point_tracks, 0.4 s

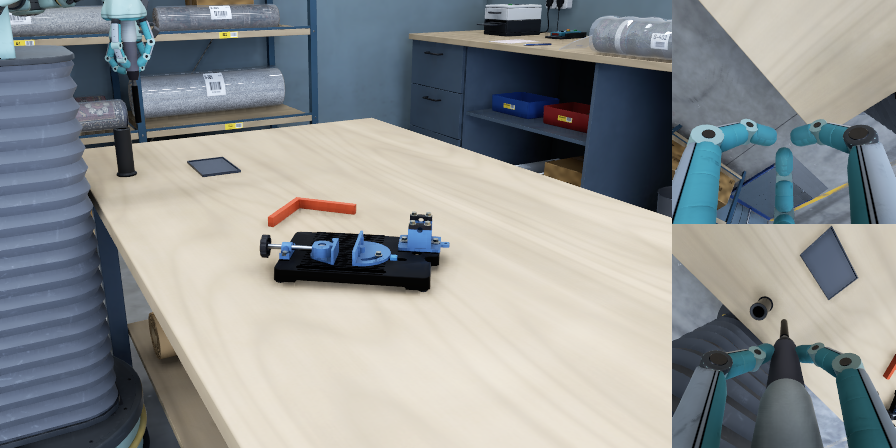R -461 -366 1499, 2 93 37, 73 23 -64, 20, tips 0 -20 146, 15 11 146, -14 7 145. L -575 -417 1860, 0 94 34, 30 32 -90, 17, tips 0 16 133, 15 -9 133, -14 -8 133. Base. Camera 438, -1 -94 -34
0: (121.9, 4.0, 1.455)
1: (124.7, 59.4, 1.512)
2: (134.4, 60.8, 1.486)
3: (0.000, -0.020, 0.146)
4: (0.015, 0.011, 0.146)
5: (-0.014, 0.007, 0.145)
10: (123.8, 28.4, 1.820)
11: (128.6, 74.0, 1.844)
12: (128.3, 72.4, 1.877)
13: (0.000, 0.016, 0.133)
14: (0.015, -0.009, 0.133)
15: (-0.014, -0.008, 0.133)
base: (0.000, 0.000, 0.000)

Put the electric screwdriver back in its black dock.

0: (104.6, 3.5, 1.480)
1: (109.3, 58.2, 1.533)
2: (115.3, 59.2, 1.516)
3: (0.000, 0.005, 0.132)
4: (-0.014, -0.009, 0.123)
5: (0.014, -0.008, 0.124)
10: (123.7, 28.5, 1.819)
11: (128.5, 74.1, 1.844)
12: (128.2, 72.5, 1.877)
